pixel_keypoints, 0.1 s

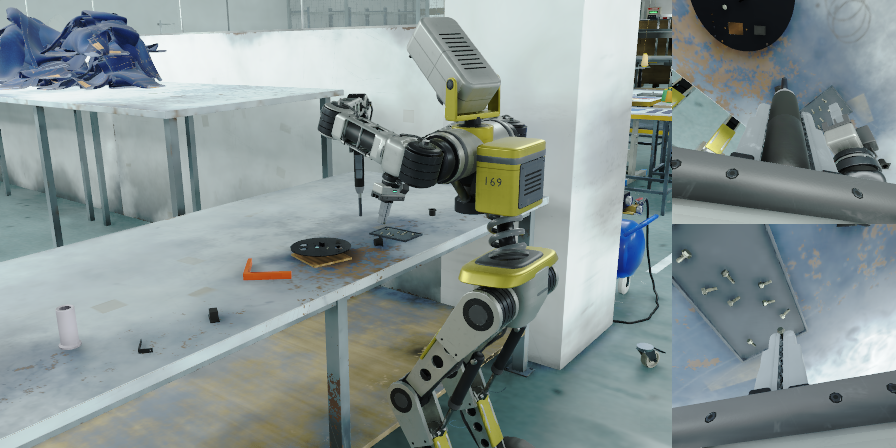R 153 -14 2242, -22 94 27, -77 0 -64, 2. L 73 -155 2073, 5 96 27, 14 -28 95, 31. Base. Camera 649, -3 -96 -27

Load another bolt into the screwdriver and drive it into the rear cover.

R554438499544489489541488493 L521364500524421493523423507 B500500500
